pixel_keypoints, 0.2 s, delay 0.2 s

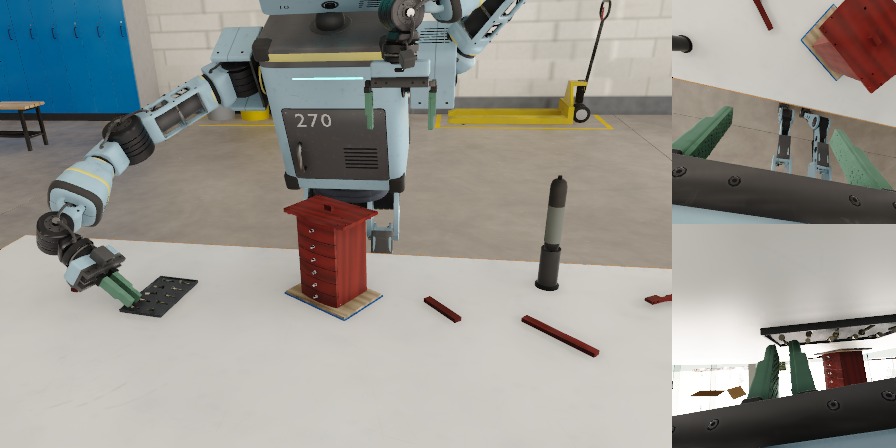R -416 149 1110, 78 62 -8, 31 -26 92, 13. L 129 -203 1100, 4 92 38, -98 -4 20, 110. Base. Camera 575, -4 -92 -38

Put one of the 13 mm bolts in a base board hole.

R253558502292617504301609499 L563256500 B500500500
